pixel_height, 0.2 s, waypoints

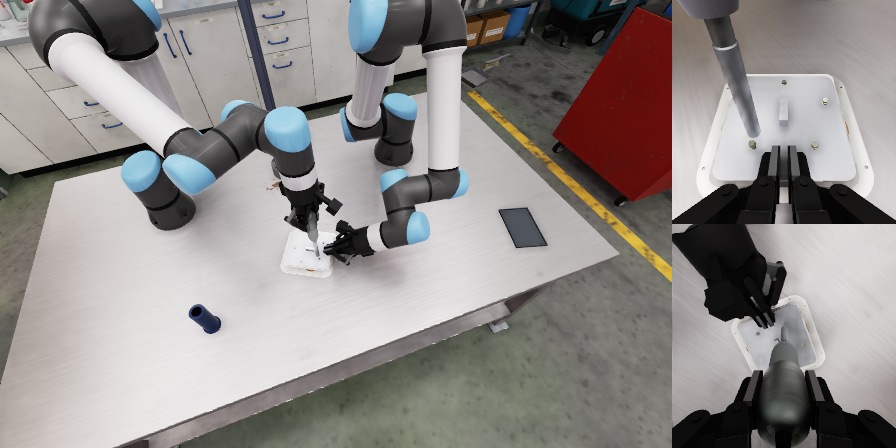R -89 612 451, 3 100 1, -52 2 -86, 34. L -43 791 471, -81 57 13, 16 1 99, 6. Camera 829, -3 81 58, 100 4 0

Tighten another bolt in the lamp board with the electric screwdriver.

R310221211500500500486 L330249032500500499502
